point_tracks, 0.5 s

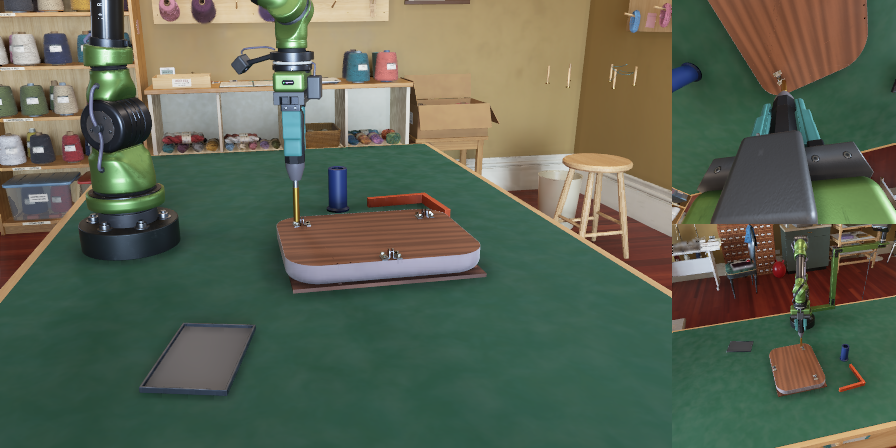R -68 -129 1009, 1 95 31, -9 31 -95, 32. Camera 375, -1 -95 -32
0: (291.6, 70.8, 0.972)
1: (296.2, 142.3, 1.034)
2: (291.5, 148.3, 0.985)

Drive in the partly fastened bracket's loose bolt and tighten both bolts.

0: (291.9, 72.9, 0.974)
1: (295.2, 145.9, 1.021)
2: (293.3, 148.4, 1.001)
